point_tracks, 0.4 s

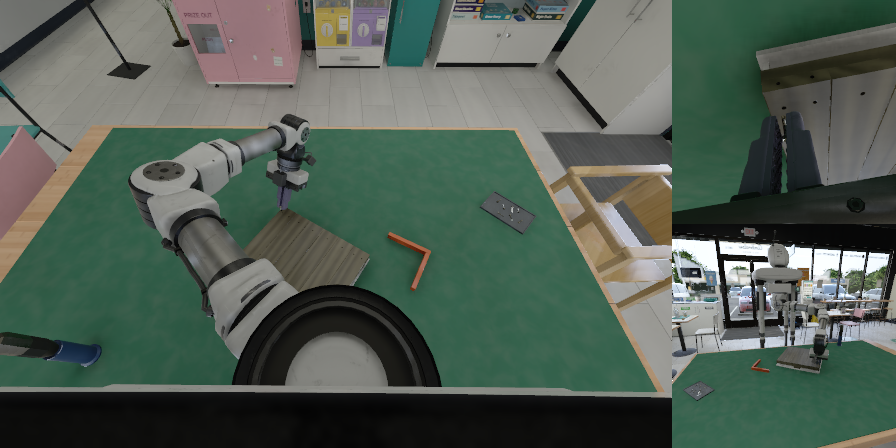R -161 -60 785, -24 82 52, 86 43 -27, 6. Base. Camera 705, 0 -53 -85
0: (287.5, 166.2, 0.723)
1: (278.2, 201.4, 0.789)
2: (285.1, 205.0, 0.782)
base: (0.000, 0.000, 0.000)

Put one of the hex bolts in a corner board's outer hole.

0: (287.8, 167.3, 0.726)
1: (279.5, 202.9, 0.791)
2: (284.8, 205.5, 0.785)
